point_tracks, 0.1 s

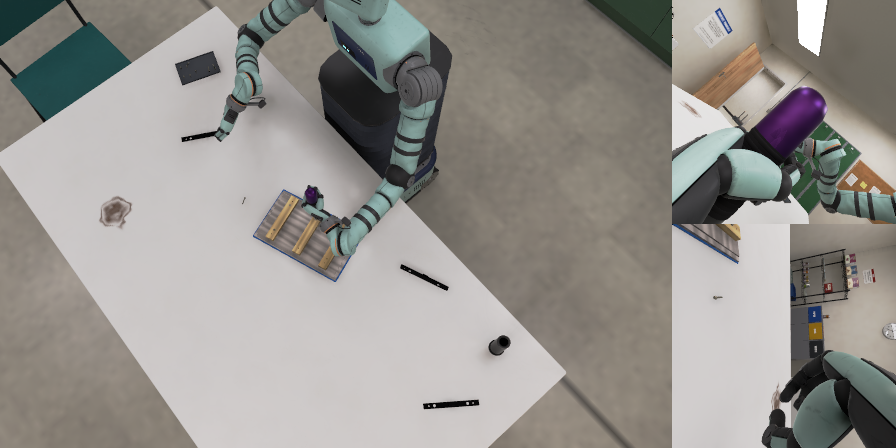R -377 -296 1999, -54 24 80, -24 87 -43, 4, tips 15 28 91, 15 51 92, 5 37 62. L -70 -119 1886, 1 -98 19, 99 3 10, 0, tips 31 -52 87, 16 -28 63, 5 -27 62. Base. Camera 1909, -5 -34 -94
0: (233.8, 117.6, 1.902)
1: (219.8, 128.8, 2.004)
2: (217.4, 134.7, 1.994)
3: (0.015, 0.028, 0.091)
4: (0.015, 0.051, 0.092)
5: (0.005, 0.037, 0.062)
10: (311.3, 222.5, 1.863)
11: (315.3, 184.1, 1.887)
12: (308.8, 183.8, 1.885)
13: (0.031, -0.052, 0.087)
14: (0.016, -0.028, 0.063)
15: (0.005, -0.027, 0.062)
base: (0.000, 0.000, 0.000)

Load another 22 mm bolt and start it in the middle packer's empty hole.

0: (233.8, 117.9, 1.902)
1: (219.7, 129.0, 2.004)
2: (217.4, 134.9, 1.994)
10: (311.3, 223.2, 1.869)
11: (315.3, 184.7, 1.890)
12: (308.8, 184.4, 1.888)
13: (0.028, -0.063, 0.080)
14: (0.017, -0.038, 0.041)
15: (0.004, -0.038, 0.047)
